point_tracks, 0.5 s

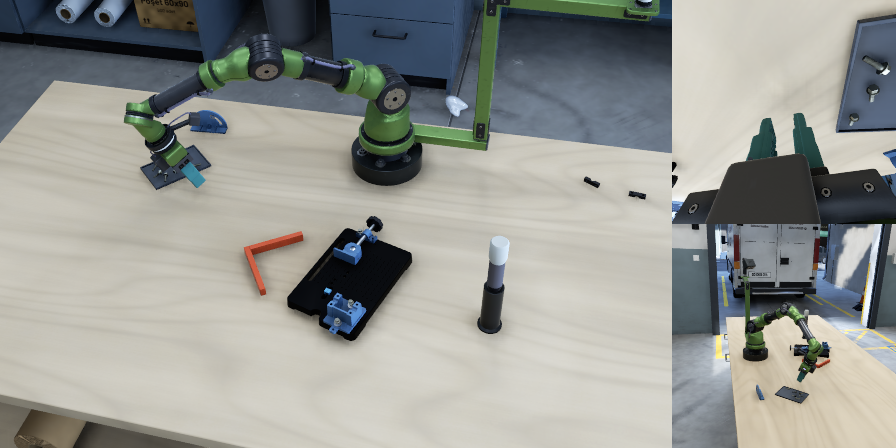R -329 -109 1914, 43 57 70, -54 -46 71, 23. Camera 1287, -5 -71 -70
0: (164.8, 143.7, 1.830)
1: (198.0, 180.5, 1.899)
2: (190.4, 172.8, 1.929)

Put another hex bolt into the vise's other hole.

0: (149.5, 132.0, 1.864)
1: (178.8, 164.7, 1.952)
2: (167.7, 157.4, 1.974)
